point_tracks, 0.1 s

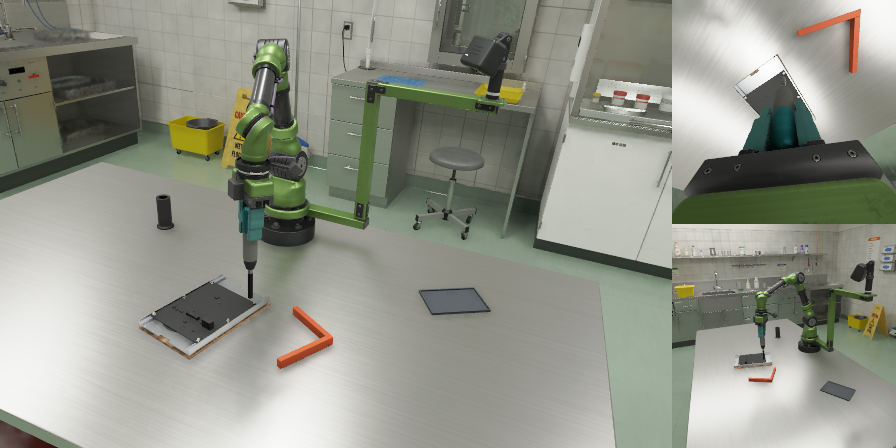R -177 13 1059, -12 90 42, 55 41 -73, 31. Camera 703, 7 -89 -44
0: (251.8, 174.8, 1.008)
1: (243.9, 224.3, 1.078)
2: (254.5, 234.7, 1.040)

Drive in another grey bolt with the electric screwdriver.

0: (252.6, 175.0, 1.007)
1: (247.7, 227.6, 1.065)
2: (251.9, 231.7, 1.050)
